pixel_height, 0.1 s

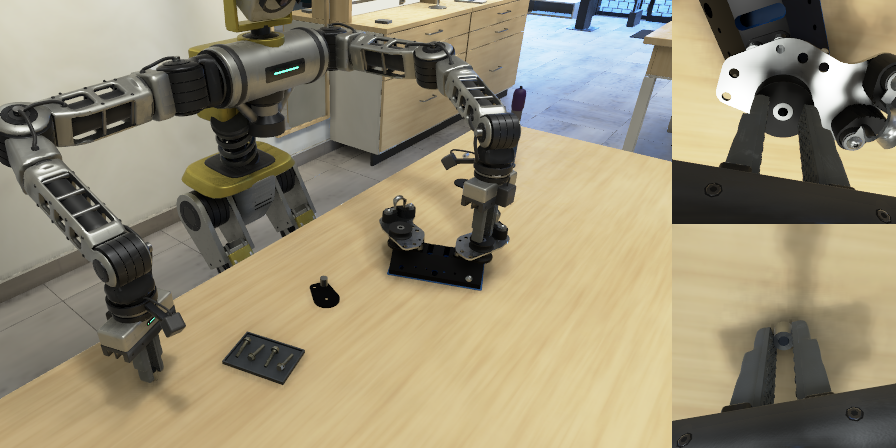R -292 615 587, 0 100 0, -35 0 -94, 14. L 287 537 868, 0 100 0, 72 0 69, 24. Base. Camera 638, 0 51 86, 100 0 0

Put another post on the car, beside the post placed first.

R150357045500500500486 L482221123500499500500
